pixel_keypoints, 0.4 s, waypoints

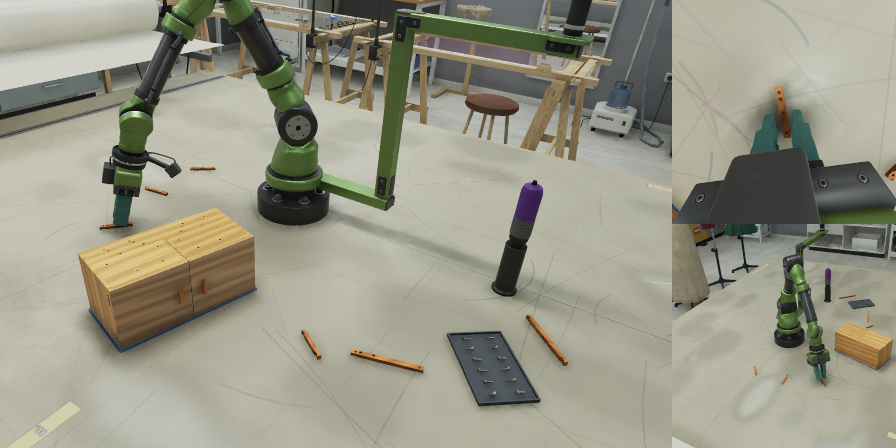R -459 -16 1082, -31 86 40, -35 -49 80, 20. Camera 1348, 6 -86 -51

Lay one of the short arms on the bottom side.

R295417504
